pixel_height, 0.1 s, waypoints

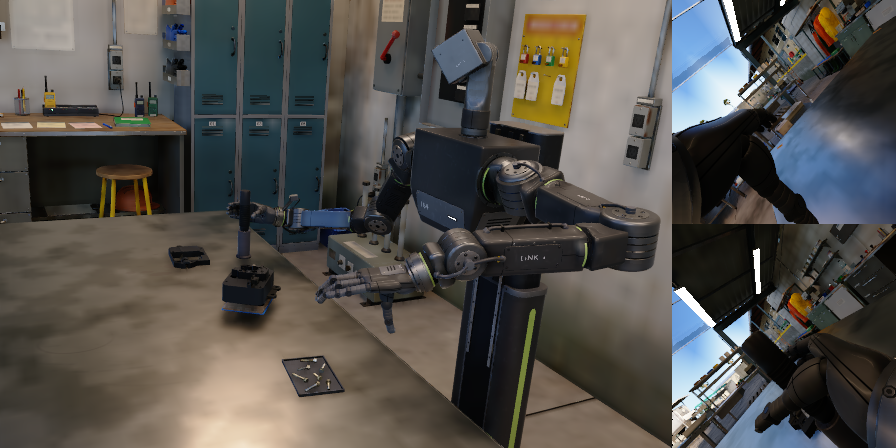R -256 547 1943, -56 -8 -83, -81 -15 56, 81, tips 12 -9 104, 18 87 105, 4 88 105, -11 88 102, -23 87 86. L 58 442 981, -42 91 -3, 90 42 6, 81, tips 12 28 93, 18 -106 93, 3 -106 95, -10 -106 92, -25 -102 73. Base. Camera 699, 2 28 96, 100 -6 0

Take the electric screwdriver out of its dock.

R234211155500500500500t500500500m500500500r500500500l500500500 L353315257500500500500t500500500i500500501m500499499r500500500l500499500 B500500500
